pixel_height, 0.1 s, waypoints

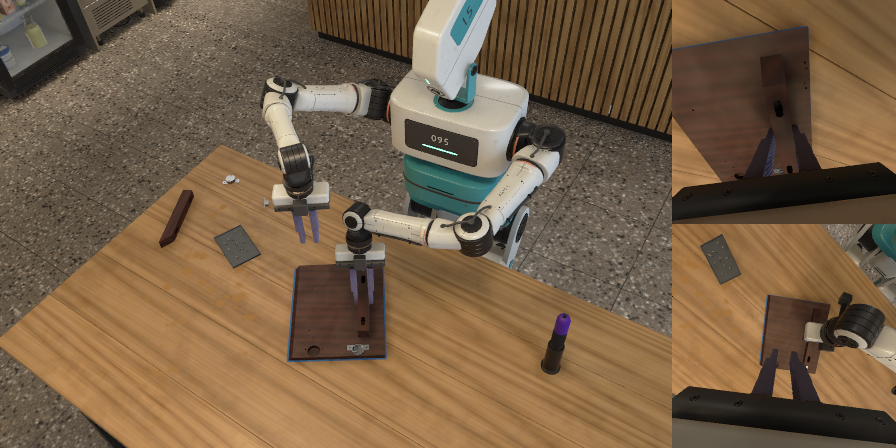R -186 1177 1041, 0 100 0, 100 0 -3, 22. L -71 1435 1030, -2 95 -31, 100 1 -3, 29. Base. Camera 1479, -8 74 67, 99 10 0

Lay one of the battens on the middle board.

R309236302500500500500 L362299036501499500471 B500500500
